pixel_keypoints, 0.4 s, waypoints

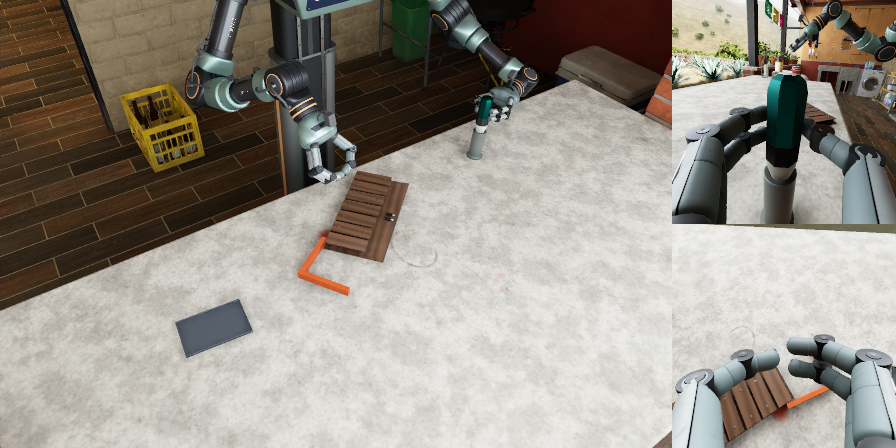R 16 -99 1099, 51 85 12, -72 50 -49, 6, tips 0 -13 129, 12 11 130, -12 11 130. L 429 -323 1478, -66 51 -55, -75 -47 46, 27, tips 0 23 145, 12 -21 147, -12 -22 146. Base. Camera 964, 0 -71 -70

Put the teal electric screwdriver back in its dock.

R478356500t500500500i500501500m500500500 L667307501639325502656336499t500502500i500498500m500498500 B500500500
